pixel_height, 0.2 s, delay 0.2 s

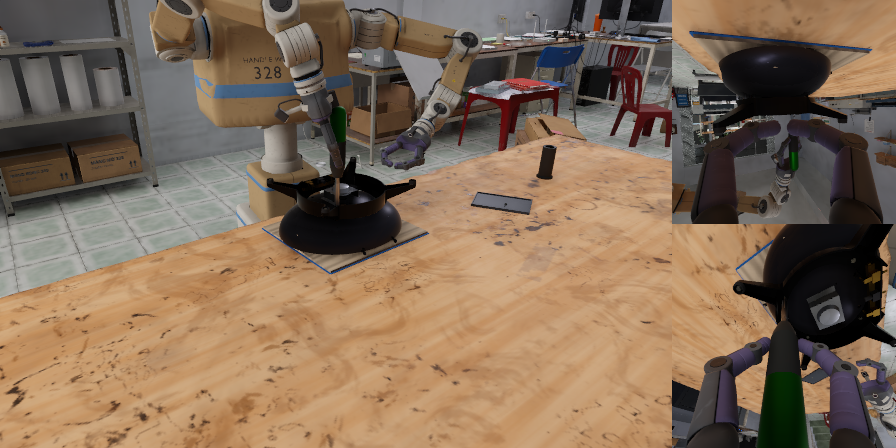R -1 332 1009, 31 95 3, -12 0 99, 26, tips 0 -22 146, 0 21 146. L 141 429 1228, -57 38 -73, 79 0 -61, 6, tips 0 11 131, 0 -11 131. Base. Camera 542, 0 43 90, 100 0 0

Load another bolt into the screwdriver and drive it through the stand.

R335157209500500500485t500528487i500461479 L391166113500500500501t500500500i500500500
